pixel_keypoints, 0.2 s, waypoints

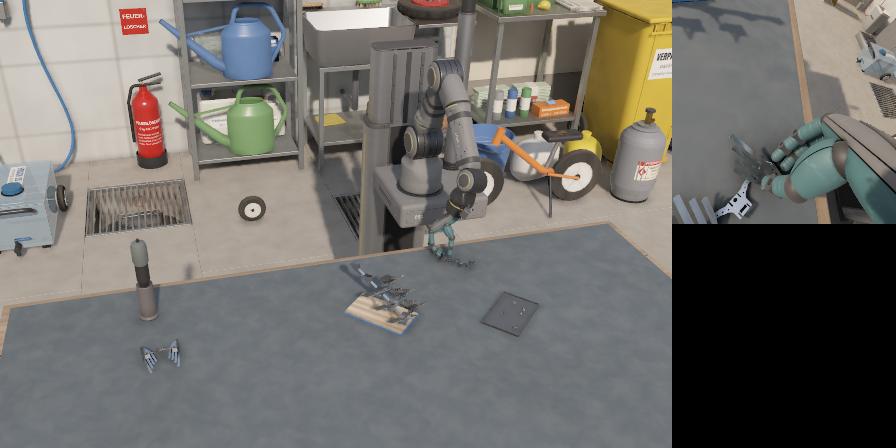R 299 77 1940, 21 95 25, -89 8 44, 17, tips 13 25 105, 18 54 105, 3 54 105. Base. Camera 1843, 1 -86 -52

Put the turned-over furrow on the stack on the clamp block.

R599478500611539501602540499t500507500i500494500m500495500 B500500500
